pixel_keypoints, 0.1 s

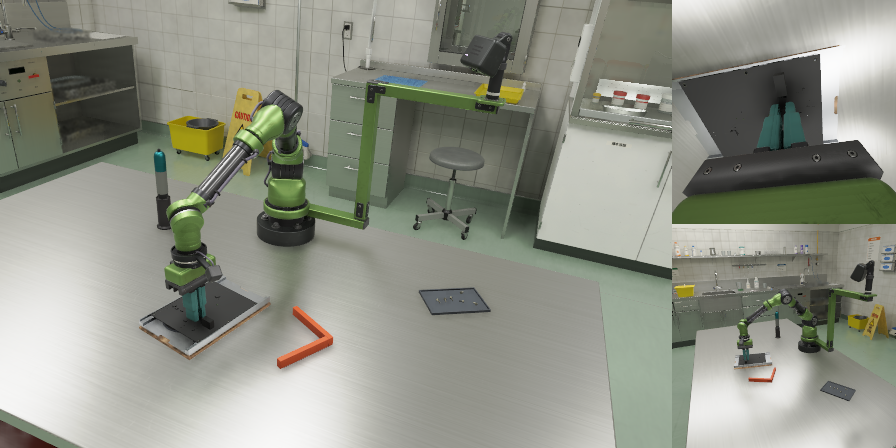R -296 185 1078, -2 91 42, -56 33 -76, 8. Camera 703, 7 -89 -44

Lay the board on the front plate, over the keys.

R354556499364627497355634501
